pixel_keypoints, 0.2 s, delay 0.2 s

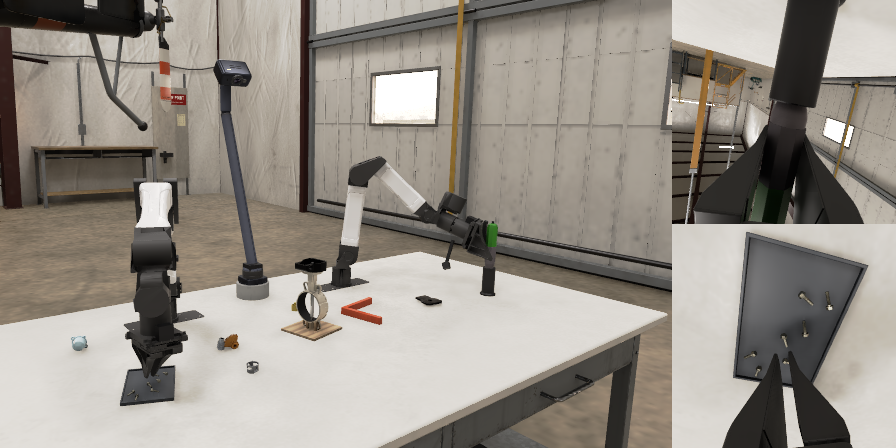R -365 288 1078, 0 99 11, 77 -7 64, 10. L 485 104 1736, 80 41 -43, 52 -13 85, 30. Camera 511, 2 -99 -17

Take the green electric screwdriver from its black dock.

R311628500 L620499495656519491653523496
